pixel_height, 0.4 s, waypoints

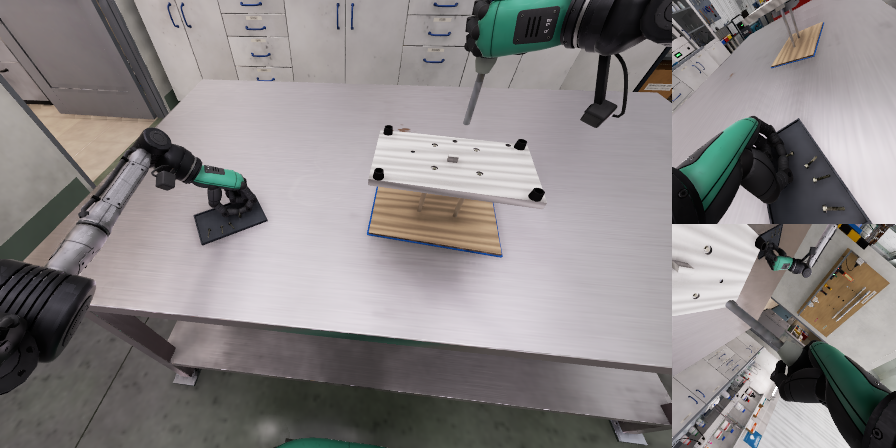R 210 132 504, -4 11 99, -98 17 -6, 0, tips 35 64 103, 20 38 67, 5 36 67, -9 33 63, -22 32 60. L -236 494 465, 10 98 -15, -91 3 -41, 0, tips 18 -40 104, 20 -54 106, 7 -45 63, -11 -43 56, -22 -42 51. Base. Head 7 39. Camera 491, -2 75 66, 100 2 0

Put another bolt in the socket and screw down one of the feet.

R478025358499501500500t499501500i500508489m500508494r499509492l499510489 L239213003500500500500t500497499i500504498m500501501r500500500l500500500 B500501500
